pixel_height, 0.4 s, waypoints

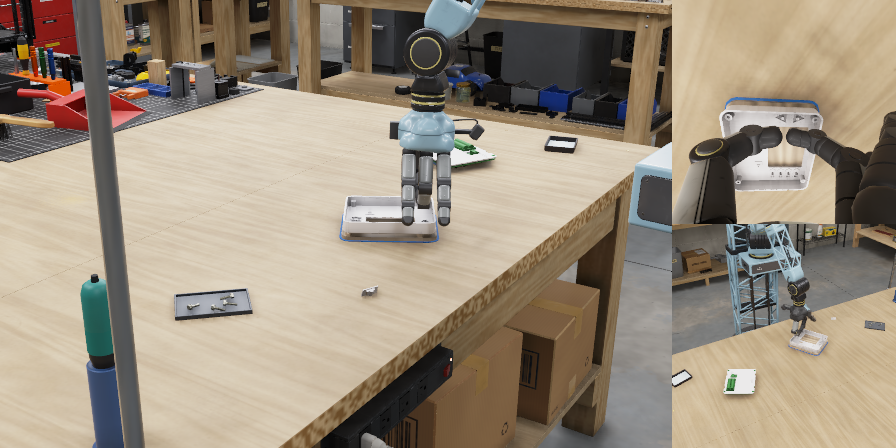R 153 552 1513, -3 100 -6, -4 -6 -100, 4, tips 0 -14 158, 30 125 157, 0 13 160, -30 122 159. Camera 602, 0 36 93, 100 1 0

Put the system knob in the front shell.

R419202058499497500517t500490500i500500500m500509500r500504497
